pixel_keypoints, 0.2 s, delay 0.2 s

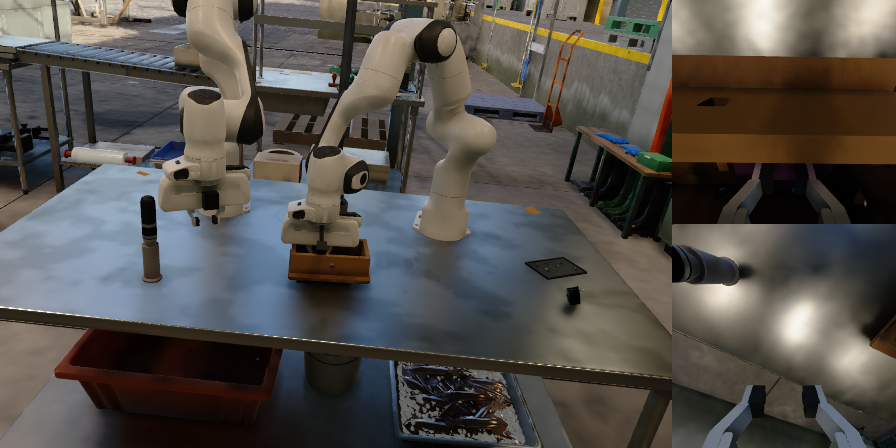R -296 -10 1227, -9 91 40, 89 -11 45, 32. L -46 81 1415, -8 91 40, -99 -6 -8, 17. Camera 1460, 9 -91 -40

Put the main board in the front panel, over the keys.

R369417500 L485482501472545501492546501
